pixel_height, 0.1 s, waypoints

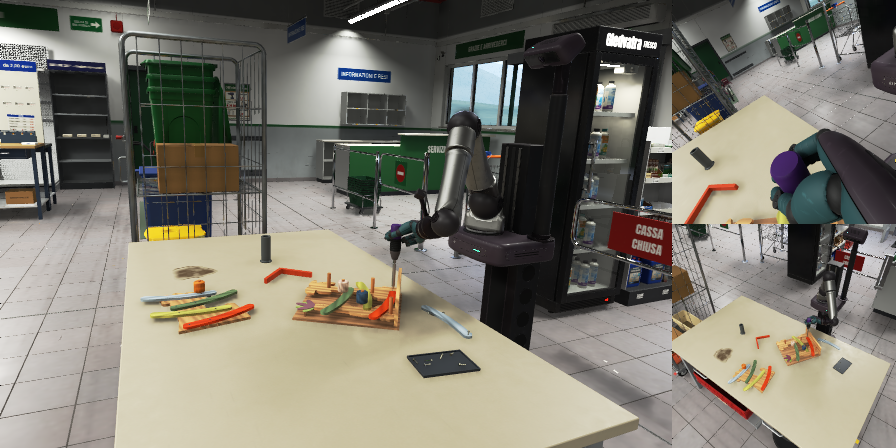R 178 356 1427, -81 48 33, 39 1 92, 3, tips 17 41 122, 23 59 124, 7 59 124, -10 43 56, -22 42 51. Base. Camera 573, 1 22 98, 100 -3 0

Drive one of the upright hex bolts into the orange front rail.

R388237214501499501497t501508497i499497499m499498499r500500500l500500500 B500499500
